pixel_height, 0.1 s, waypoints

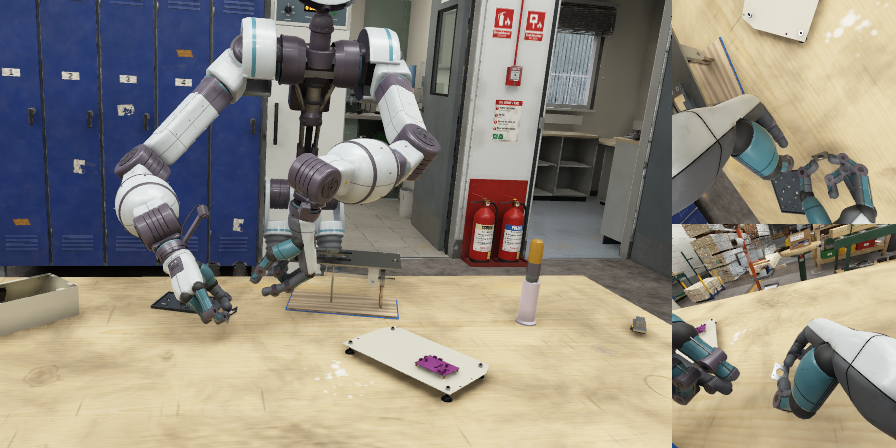R -192 493 1156, 69 72 7, 2 8 -100, 11, tips 24 35 133, 26 78 135, 8 54 82. L -125 434 1205, -77 64 1, -62 -74 -26, 6, tips 22 -39 153, 23 -77 155, 8 -54 92. Base. Camera 532, 2 24 97, 100 -6 0

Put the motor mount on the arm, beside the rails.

R227315039502504496489t500503499i501497499m500500500 L254288085498489504499t500500500i501500499m500500501 B501500500
